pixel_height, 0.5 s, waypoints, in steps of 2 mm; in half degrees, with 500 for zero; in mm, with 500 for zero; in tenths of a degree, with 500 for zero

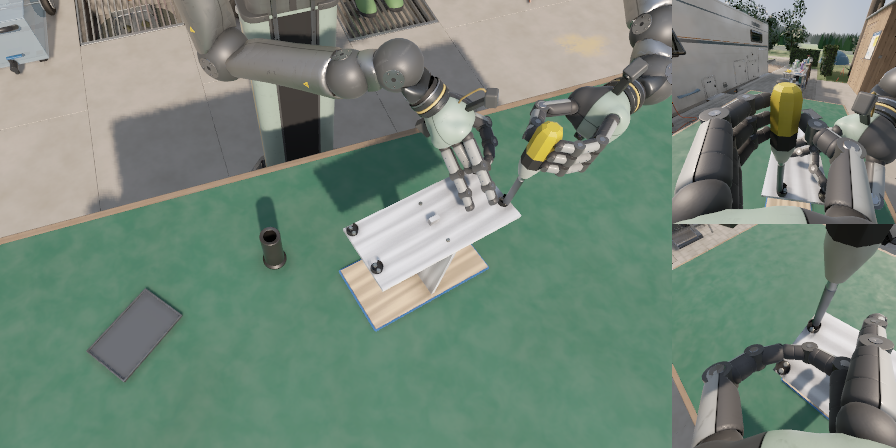R 275 638 483, 74 61 -28, -35 -1 -94, 0, tips 0 -8 128, 23 91 139, 0 4 129, -23 89 140. L 307 522 425, -82 -1 -57, -57 1 82, 26, tips 0 24 144, 23 -20 146, 0 -20 146, -23 -20 147. Base. Camera 1634, 2 87 49, 100 -2 0

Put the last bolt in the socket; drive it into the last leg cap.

R491160498t500501499i500502498m500499499r500505496 L543146553500500500486t500477491i500514495m500513496r500515495 B500500500
